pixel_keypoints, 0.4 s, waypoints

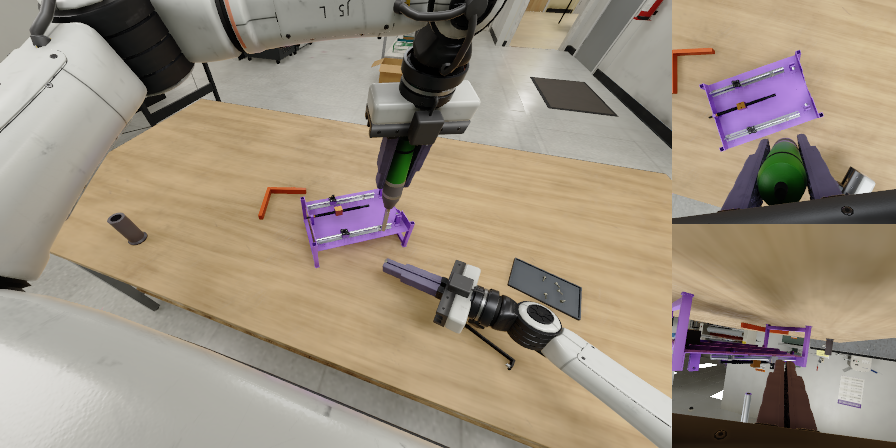R 120 96 522, -82 -29 49, -55 64 -54, 2. L 105 -82 427, -1 47 88, 100 -6 5, 37. Base. Head 18 50. Camera 541, 0 -65 -76

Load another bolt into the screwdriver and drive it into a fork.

R603595509549557505547564512 L582384445558461458549467447
